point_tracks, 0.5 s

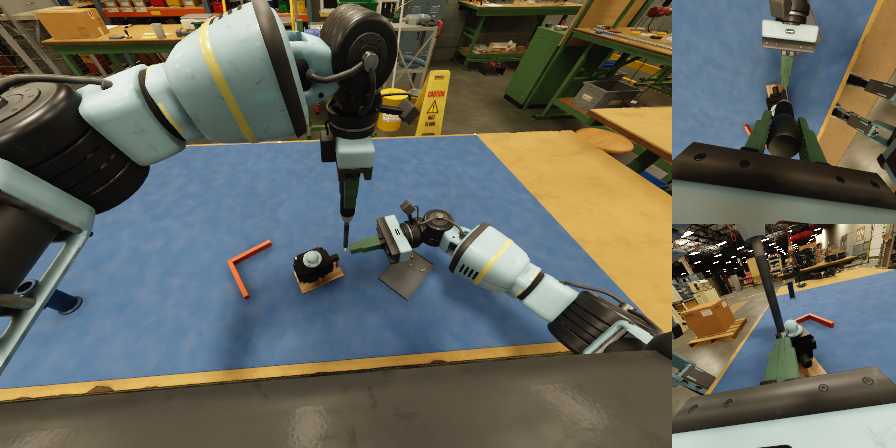R 45 59 547, -97 23 -4, -20 -75 63, 0. L 22 -55 404, 0 64 77, 7 76 -64, 35. Base. Head -4 50. Camera 1343, 0 -64 -77
0: (400.7, 235.5, 0.552)
1: (354.5, 250.4, 0.541)
2: (352.4, 243.7, 0.553)
10: (350.9, 127.9, 0.312)
11: (349.2, 203.1, 0.386)
12: (345.8, 182.5, 0.421)
base: (0.000, 0.000, 0.000)
head: (-0.071, 0.872)

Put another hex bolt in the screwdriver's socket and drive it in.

0: (386.6, 246.9, 0.520)
1: (337.3, 260.1, 0.538)
2: (337.0, 253.0, 0.551)
10: (288.7, 140.5, 0.303)
11: (299.5, 207.6, 0.388)
12: (299.8, 199.5, 0.401)
